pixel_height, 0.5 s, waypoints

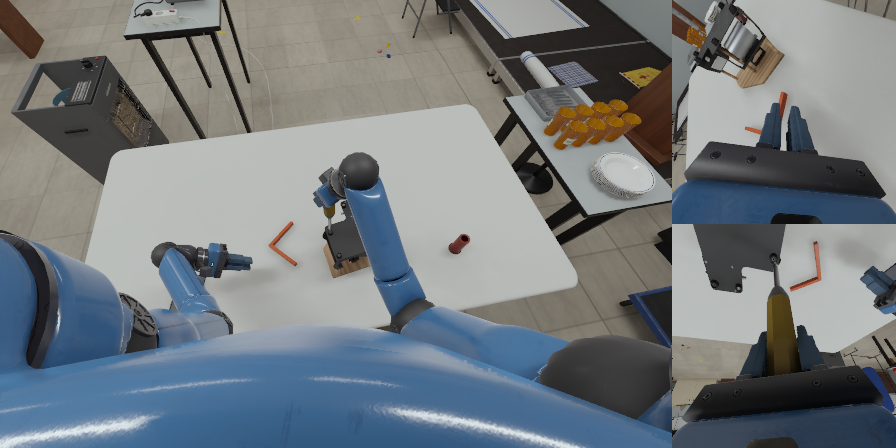R -29 606 397, -32 89 34, -74 -1 -67, 36. L -285 839 295, 82 56 10, -38 67 -63, 14. Base. Camera 977, 0 89 46, 100 0 0

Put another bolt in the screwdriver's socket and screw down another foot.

R325196370500500500490 L229275118548557527503 B500500500
